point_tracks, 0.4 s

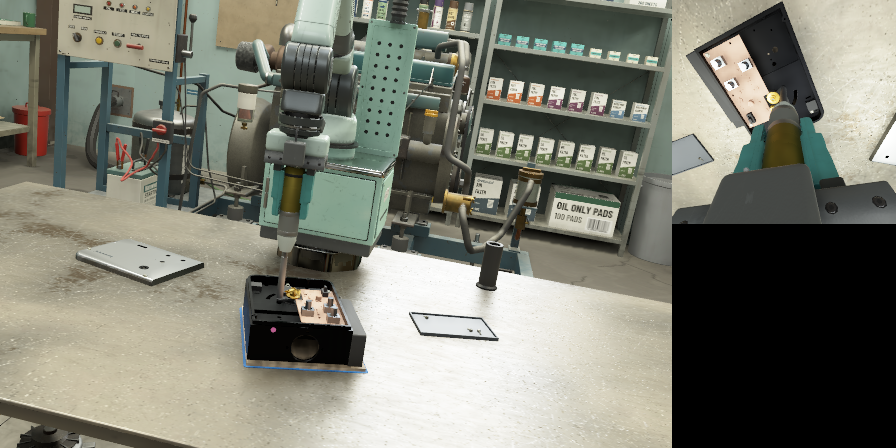R -73 -25 1152, -13 96 25, -99 -15 5, 34. Camera 501, 14 -96 -26
0: (298.3, 134.0, 1.121)
1: (305.8, 210.1, 1.151)
2: (273.1, 205.2, 1.153)

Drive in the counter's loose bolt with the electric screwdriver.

0: (297.8, 136.3, 1.122)
1: (295.3, 210.7, 1.153)
2: (282.8, 208.8, 1.154)
